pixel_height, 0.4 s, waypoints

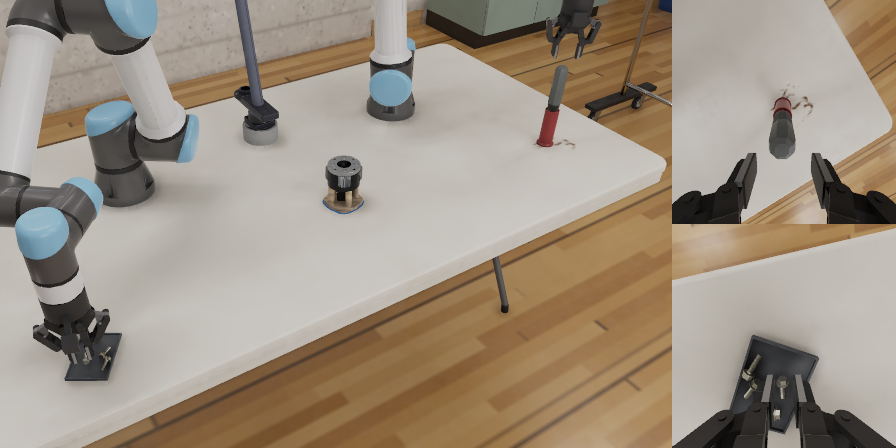R -455 928 821, 0 100 0, -94 0 -35, 17. L 616 703 1666, 0 100 -1, 100 0 -9, 50. Camera 985, 1 61 79, 100 -1 0

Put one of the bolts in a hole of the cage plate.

R083358030500497500500 L566049282
